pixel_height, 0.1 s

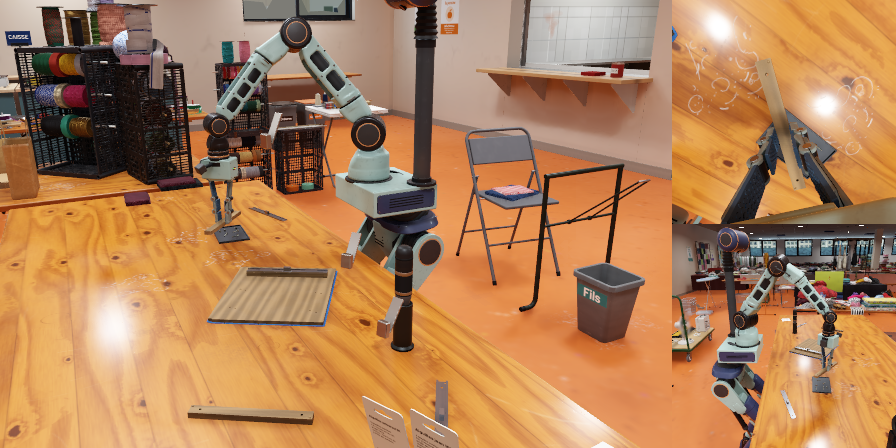R -355 537 1728, 0 100 0, -96 0 26, 20. Base. Camera 620, -1 31 95, 100 2 0

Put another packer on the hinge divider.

R226220083500516499480 B500500500
